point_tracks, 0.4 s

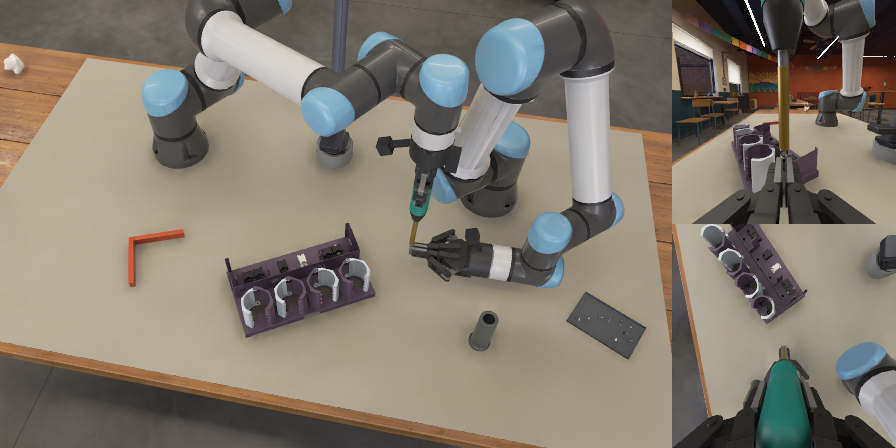R 166 -66 1174, -1 58 82, 27 -78 56, 36. L 186 58 1340, -98 -15 11, 19 -79 58, 2. Camera 2011, 0 -59 -81
0: (430.1, 146.0, 1.076)
1: (418.7, 199.7, 1.158)
2: (424.2, 177.8, 1.190)
10: (475.1, 258.2, 1.327)
11: (420.5, 245.3, 1.347)
12: (419.4, 253.5, 1.334)

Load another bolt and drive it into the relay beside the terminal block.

0: (429.5, 147.3, 1.080)
1: (418.8, 198.8, 1.165)
2: (423.4, 180.7, 1.191)
10: (475.3, 258.1, 1.327)
11: (420.6, 245.6, 1.346)
12: (419.5, 253.0, 1.335)
